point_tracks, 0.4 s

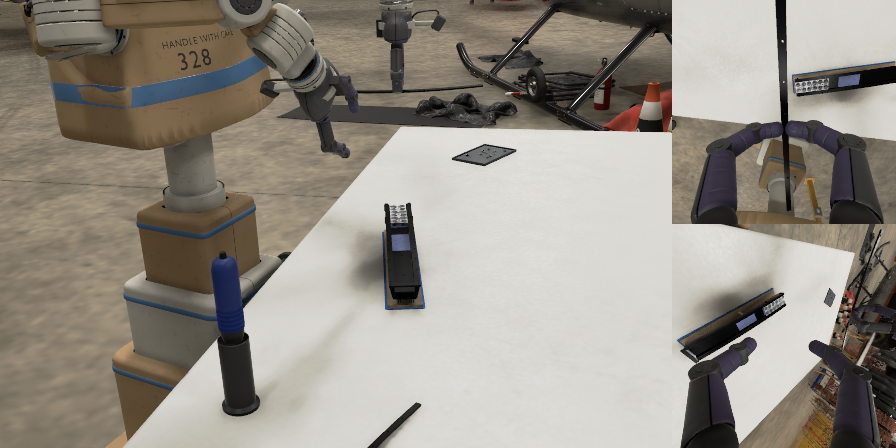R 19 -151 1170, 39 38 84, 19 -92 33, 61, tips 0 -41 146, 0 37 147. L 116 -243 1387, 6 93 37, -13 37 -92, 1, tips 0 10 130, 0 -8 130. Base. Camera 558, -6 -93 -37
0: (315.5, 85.1, 1.070)
1: (342.2, 149.6, 1.157)
2: (352.0, 103.8, 1.184)
3: (0.000, -0.041, 0.146)
4: (0.000, 0.037, 0.147)
10: (395.8, 25.2, 1.343)
11: (397.2, 92.9, 1.377)
12: (397.8, 90.5, 1.397)
13: (0.000, 0.010, 0.130)
14: (0.000, -0.008, 0.130)
base: (0.000, 0.000, 0.000)

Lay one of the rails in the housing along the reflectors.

0: (336.3, 111.9, 1.120)
1: (371.2, 133.3, 1.228)
2: (372.8, 94.5, 1.219)
3: (0.000, -0.032, 0.145)
4: (0.000, 0.030, 0.146)
10: (394.4, 25.4, 1.338)
11: (394.4, 93.2, 1.374)
12: (398.2, 91.0, 1.390)
13: (0.000, 0.008, 0.129)
14: (0.000, -0.006, 0.129)
